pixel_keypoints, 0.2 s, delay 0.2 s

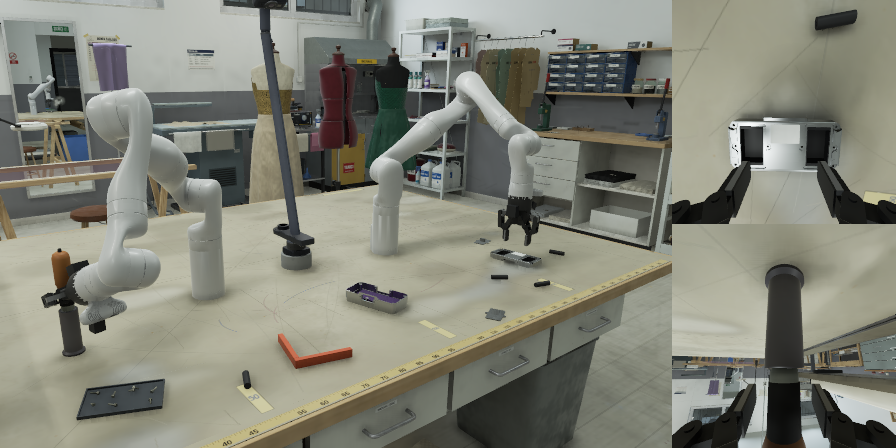R -587 157 1169, -70 26 67, -63 21 -74, 58. L 600 46 1781, 0 96 27, 69 19 -70, 68. Camera 599, 0 -96 -27

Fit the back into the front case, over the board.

R254591500 L681472502
